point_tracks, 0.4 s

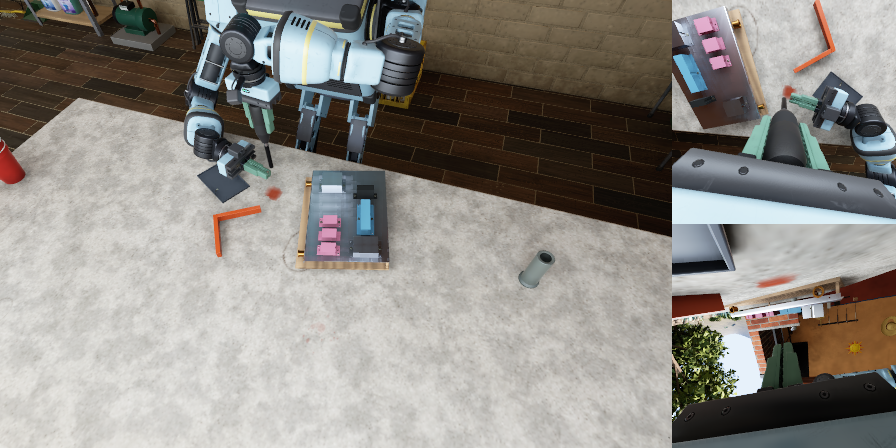R -197 -141 1068, 87 45 -23, 49 -68 55, 2. L -177 -238 916, 3 60 80, -89 -35 30, 37. Base. Camera 857, -3 -59 -81
0: (229.7, 154.9, 1.096)
1: (262.0, 174.8, 1.063)
2: (266.6, 170.0, 1.074)
10: (250.2, 78.2, 0.820)
11: (250.9, 120.3, 0.924)
12: (270.7, 126.8, 0.907)
base: (0.000, 0.000, 0.000)

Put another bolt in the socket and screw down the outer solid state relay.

0: (233.6, 157.2, 1.097)
1: (265.9, 176.5, 1.062)
2: (270.1, 171.9, 1.072)
10: (249.3, 82.5, 0.833)
11: (251.7, 124.0, 0.936)
12: (267.9, 129.4, 0.922)
